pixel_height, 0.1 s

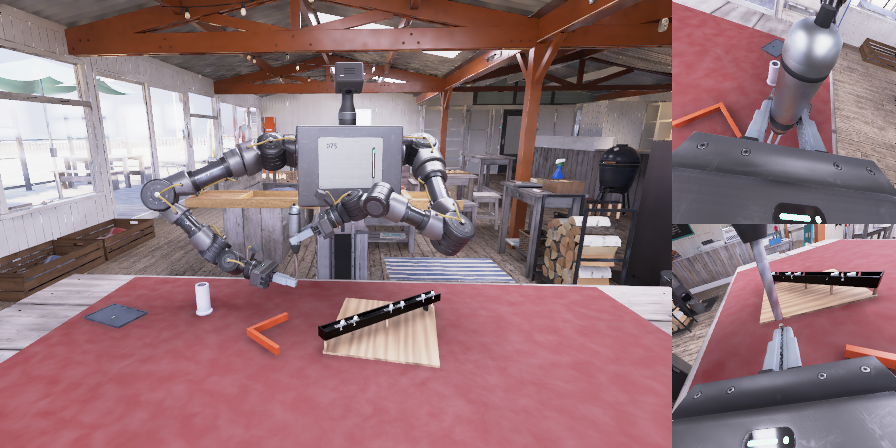R -135 451 1069, 95 23 -23, -23 0 -97, 2. L -125 306 1066, -88 47 -2, -3 0 100, 35. Base. Camera 527, 0 24 97, 100 0 0

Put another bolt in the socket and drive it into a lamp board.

R292281077500500500498 L294237221499500499465 B500500500
